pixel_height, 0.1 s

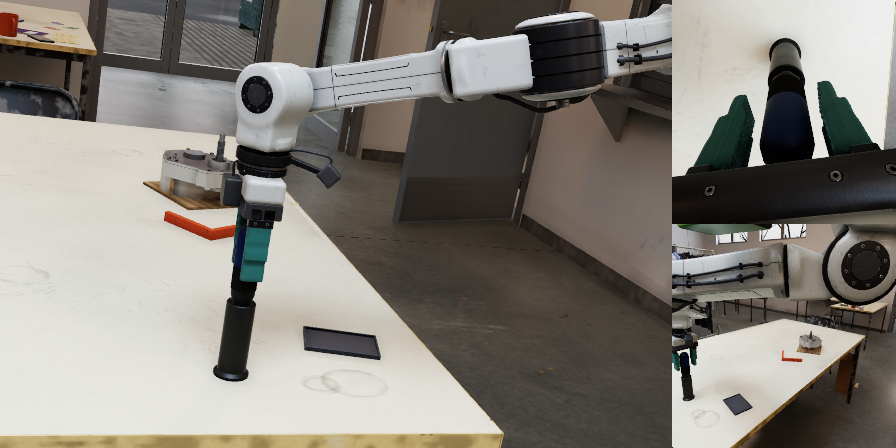R -49 395 1155, 0 100 -1, 26 -1 -97, 56. Base. Camera 553, 5 27 96, 99 -17 0

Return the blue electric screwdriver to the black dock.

R248256166 B500500500
